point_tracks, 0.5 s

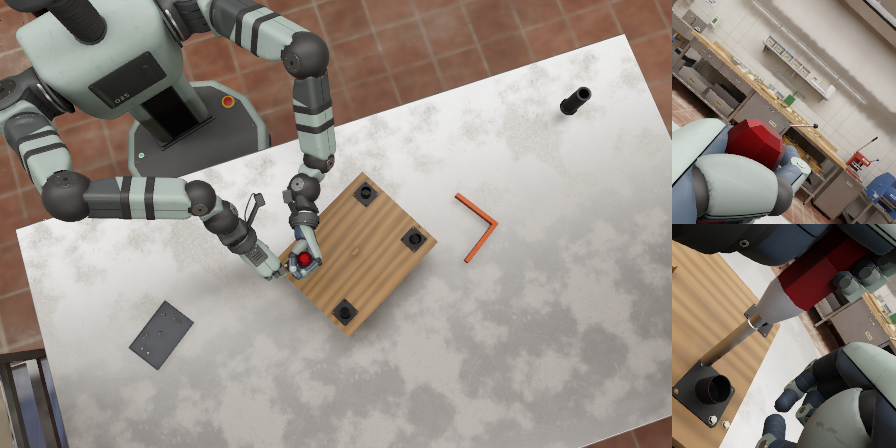R -137 94 1229, 11 27 96, 65 70 -28, 0, tips 15 31 91, 15 48 92, 5 36 62, -8 34 56. L -96 112 1115, -60 77 -22, -80 -58 15, 0, tips 31 -55 85, 16 -29 61, 4 -28 60, -7 -25 56. Base. Camera 1418, 0 -15 -99
0: (261.2, 253.2, 1.114)
1: (271.4, 261.6, 1.232)
2: (276.9, 268.0, 1.226)
3: (0.015, 0.031, 0.091)
4: (0.015, 0.048, 0.092)
5: (0.005, 0.036, 0.062)
6: (-0.008, 0.034, 0.056)
10: (323.6, 232.3, 1.141)
11: (284.4, 274.9, 1.116)
12: (292.1, 280.7, 1.113)
13: (0.031, -0.055, 0.085)
14: (0.016, -0.029, 0.061)
15: (0.004, -0.028, 0.060)
16: (-0.007, -0.025, 0.056)
base: (0.000, 0.000, 0.000)

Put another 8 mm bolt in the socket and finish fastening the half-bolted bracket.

0: (261.2, 253.1, 1.114)
1: (271.4, 261.5, 1.232)
2: (276.9, 268.0, 1.226)
5: (0.005, 0.036, 0.061)
10: (323.4, 232.1, 1.147)
11: (284.4, 274.5, 1.123)
12: (292.1, 280.3, 1.120)
13: (0.028, -0.062, 0.081)
14: (0.017, -0.037, 0.045)
15: (0.005, -0.038, 0.049)
16: (-0.009, -0.035, 0.044)
